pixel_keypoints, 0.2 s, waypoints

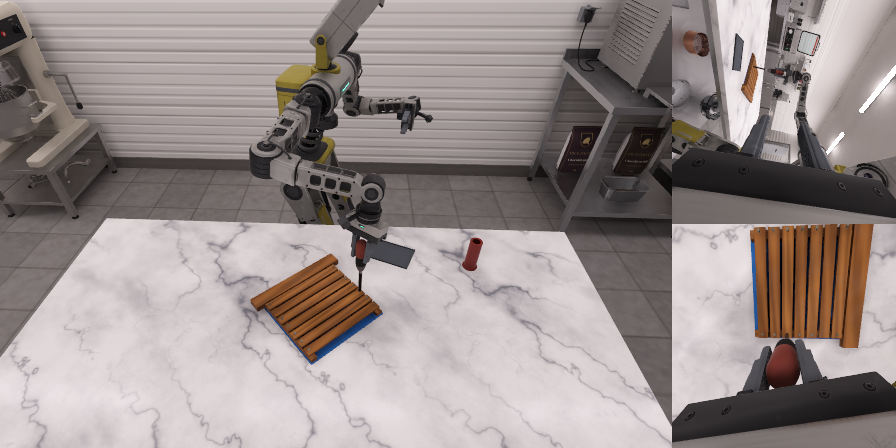R 69 88 1127, -12 85 51, -78 -40 48, 32. L 268 -388 1592, -32 62 -72, -1 -76 -65, 40. Base. Camera 987, -1 -76 -65

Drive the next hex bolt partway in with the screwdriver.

R530492500526548508520543494
